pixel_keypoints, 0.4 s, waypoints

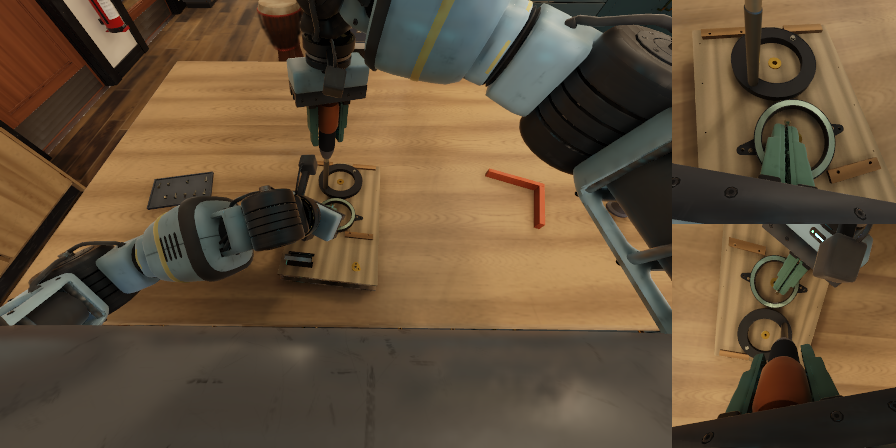R -16 -162 432, -5 56 83, -95 24 -22, 37. L -15 -27 510, 33 -10 94, 87 43 -26, 2. Base. Camera 473, 0 -52 -86

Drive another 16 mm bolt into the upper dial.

R480254536492364506480365534 L468489529496486525489482522 B500500500
